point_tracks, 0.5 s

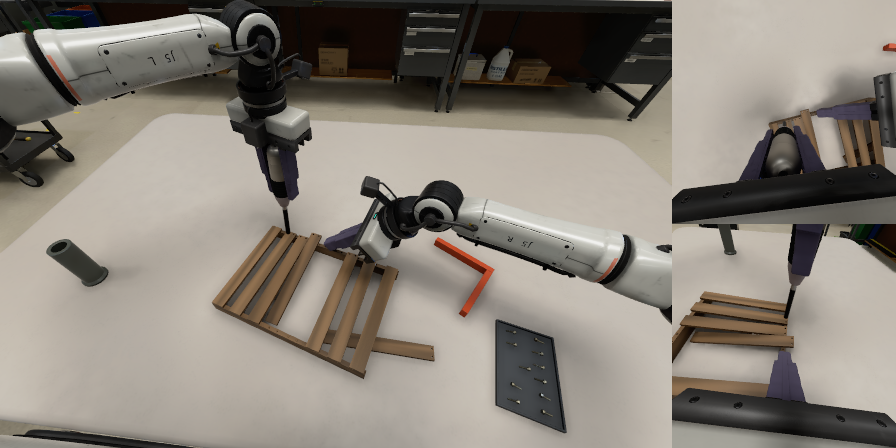R -9 42 594, -62 27 73, 41 -68 60, 0. L -105 -71 538, 1 64 77, 87 38 -33, 36. Base. Head 6 48. Camera 511, 0 -67 -74
0: (370.3, 228.5, 0.506)
1: (328.9, 245.8, 0.588)
2: (332.7, 239.1, 0.601)
10: (270.7, 132.9, 0.446)
11: (293.7, 192.0, 0.529)
12: (271.1, 182.6, 0.547)
base: (0.000, 0.000, 0.000)
head: (0.111, 0.838)

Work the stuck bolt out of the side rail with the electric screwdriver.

0: (369.3, 233.7, 0.517)
1: (329.6, 251.3, 0.599)
2: (333.4, 244.7, 0.611)
10: (271.5, 138.7, 0.455)
11: (287.1, 193.1, 0.543)
12: (278.9, 189.7, 0.550)
base: (0.000, 0.000, -0.001)
